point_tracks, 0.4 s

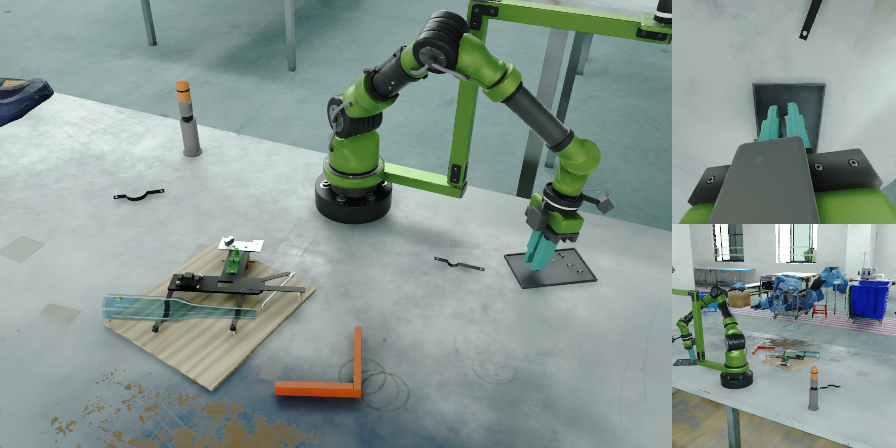R 376 68 1172, -16 82 54, -32 -57 76, 12. Camera 787, 0 -80 -60
0: (557.5, 205.5, 1.107)
1: (539.6, 264.1, 1.160)
2: (529.9, 253.7, 1.184)

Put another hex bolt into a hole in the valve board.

0: (556.6, 210.5, 1.113)
1: (538.8, 268.6, 1.166)
2: (529.1, 258.2, 1.190)
